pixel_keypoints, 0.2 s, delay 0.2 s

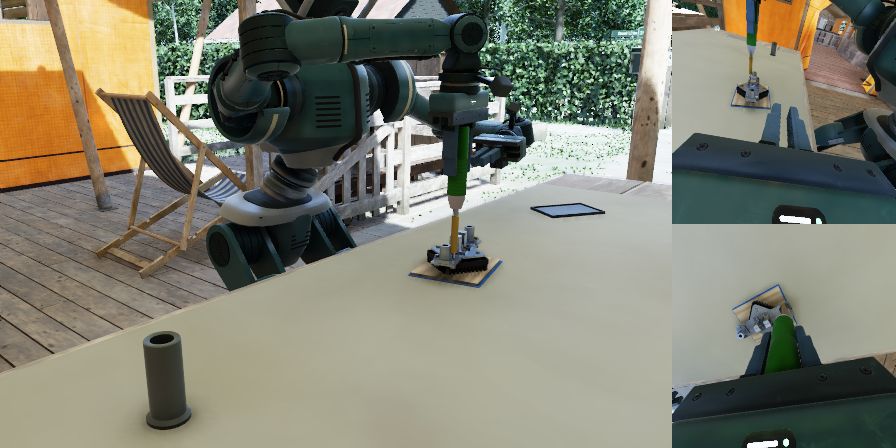R 199 -94 1009, 1 96 27, -67 21 -71, 32. L 314 -139 1340, -63 38 -68, -77 -16 62, 11. Base. Camera 379, -1 -96 -26

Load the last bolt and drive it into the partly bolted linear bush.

R621304503622412491616415514 L665380500 B500500500
